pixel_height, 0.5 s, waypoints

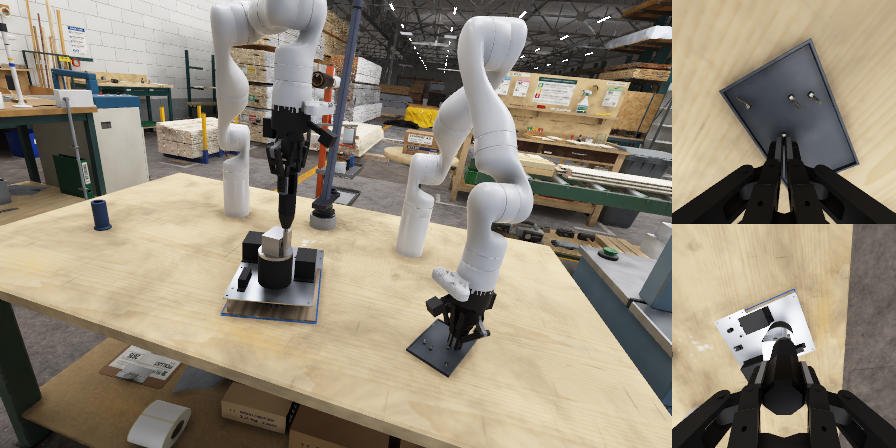R -79 196 670, 0 100 0, -39 0 -92, 34. L 307 473 554, 0 100 0, -35 0 94, 2. Camera 501, 4 39 92, 99 -10 0

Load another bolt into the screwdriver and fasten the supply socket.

R287178307500500500490 L455339027500500500498
